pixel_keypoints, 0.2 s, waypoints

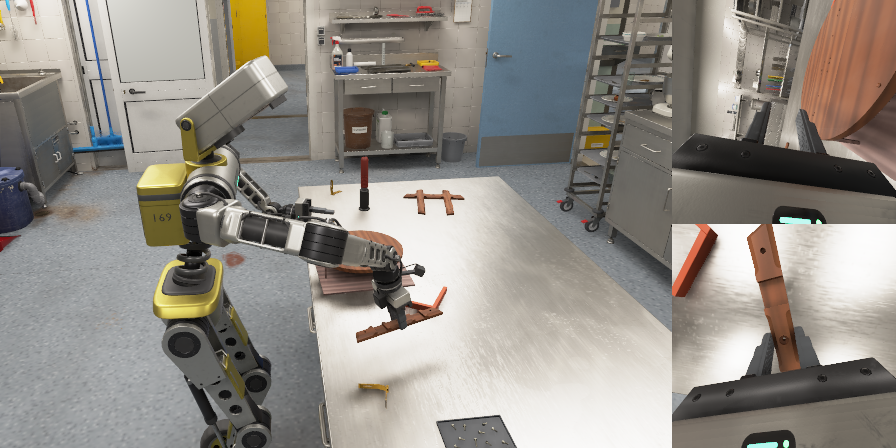R 164 254 1443, 25 82 52, 46 37 -81, 30. L -19 -19 1886, 98 11 -17, -3 90 43, 36. Base. Camera 926, -1 -91 -42

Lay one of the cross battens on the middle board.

R558583502566632492569639508 L460485500 B500500500
